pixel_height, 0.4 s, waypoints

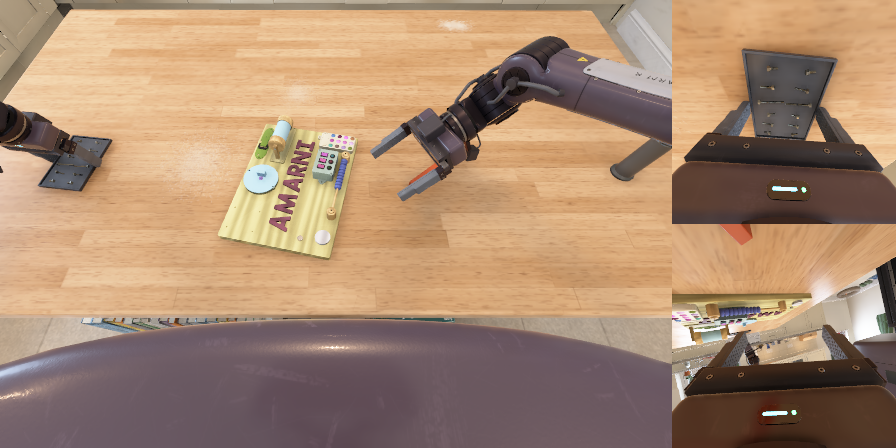R 103 453 348, -80 48 -36, 33 -14 -93, 109. L -591 533 444, 3 97 25, -99 0 12, 96. Base. Head 0 62. Camera 552, 0 89 46, 100 0 0

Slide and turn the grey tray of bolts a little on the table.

R390171100500500500500 L065162025500475499490 B500500500 E500499
